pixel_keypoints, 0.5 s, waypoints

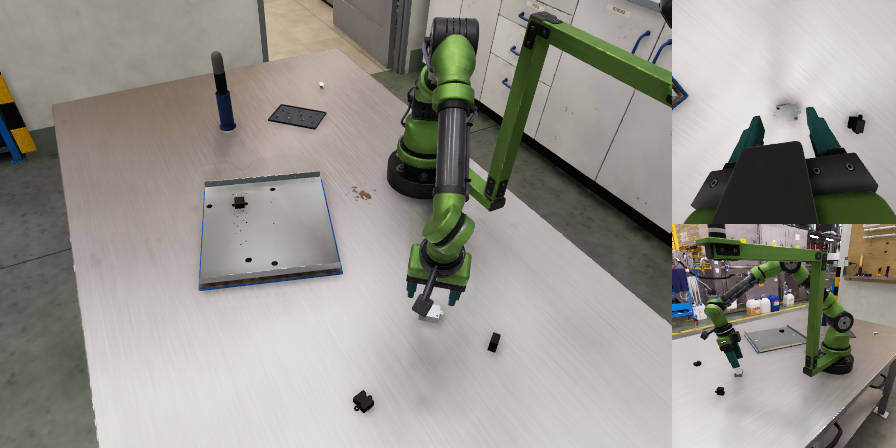R 172 122 883, 6 53 85, 97 17 -18, 61. Camera 752, 0 -74 -67

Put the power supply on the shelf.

R595625491572609511616622511
